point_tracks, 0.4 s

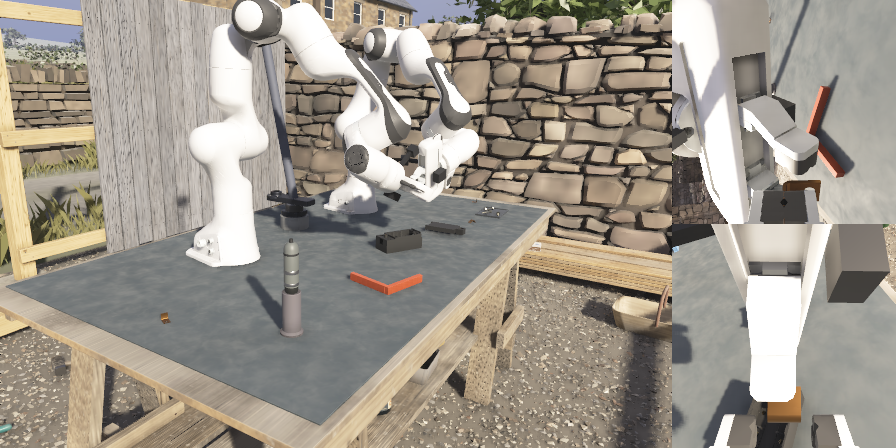R 210 -106 1457, 57 19 80, 70 39 -59, 28. L 229 -127 1472, -71 50 -49, 10 77 63, 0. Camera 490, 2 -96 -27
0: (387.7, 175.2, 1.361)
1: (401.6, 183.4, 1.471)
2: (414.7, 189.2, 1.443)
10: (439.0, 161.2, 1.532)
11: (413.7, 182.2, 1.479)
12: (413.7, 176.4, 1.466)

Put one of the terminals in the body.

0: (382.6, 173.4, 1.342)
1: (397.4, 182.0, 1.451)
2: (410.0, 187.5, 1.424)
10: (439.0, 161.2, 1.533)
11: (413.8, 182.4, 1.481)
12: (413.7, 176.2, 1.467)
